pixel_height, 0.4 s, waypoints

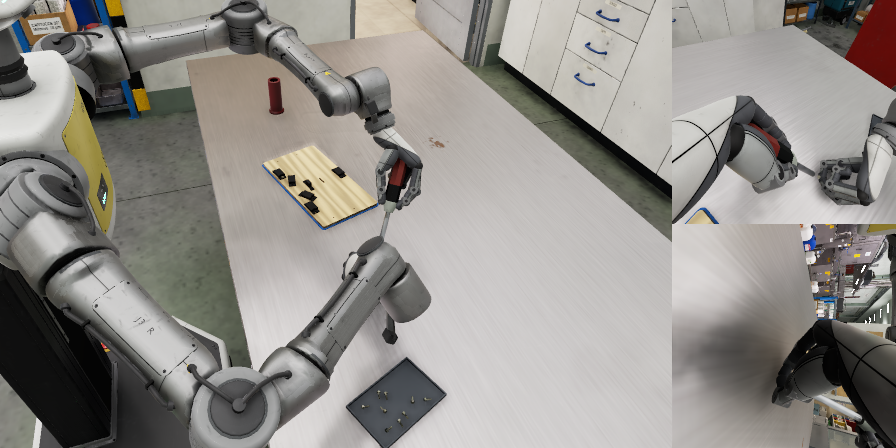R 79 784 701, 34 67 66, -89 0 46, 0, tips 19 46 122, 20 56 123, 7 48 69, -11 46 62. L 115 652 788, -26 78 -57, -96 -28 7, 19, tips 15 -32 134, 20 -67 135, 4 -66 133, -11 -46 60. Base. Camera 794, 0 67 74, 100 0 0

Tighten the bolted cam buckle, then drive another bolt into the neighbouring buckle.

R372274010t498505498i500497499m500500500r500500500 L390201140500500500485t496456479i502526489m501515493r500501500 B500500500
